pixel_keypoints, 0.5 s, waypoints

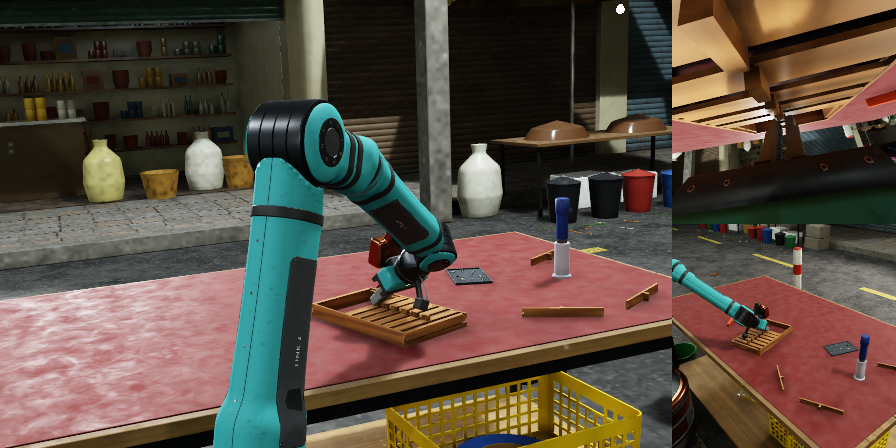R 96 167 1703, -45 54 71, -78 15 -61, 7. Base. Camera 532, -5 -98 -19

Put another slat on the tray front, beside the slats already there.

R569570500548607502535612498 B500500500
